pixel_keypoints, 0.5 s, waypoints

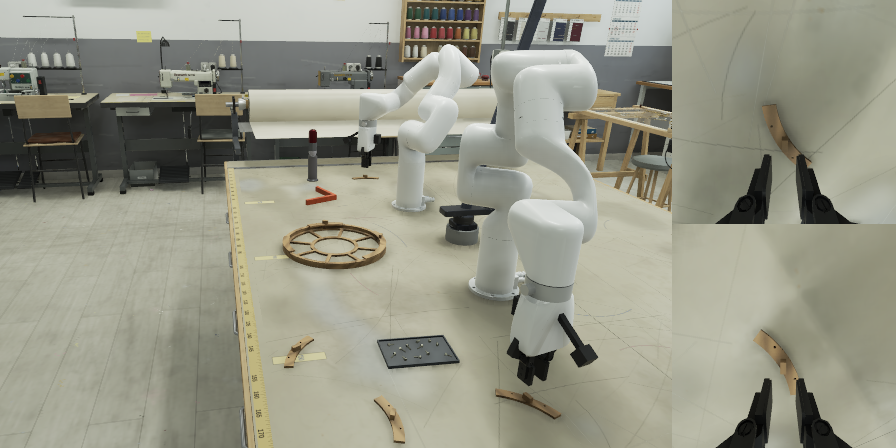R 130 -268 2315, -2 93 36, 39 -32 86, 24. L 348 253 959, -2 93 36, -90 13 -41, 25. Camera 645, 2 -93 -35

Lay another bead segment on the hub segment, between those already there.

R529379507526421507530418507 L706623500686715501703708499
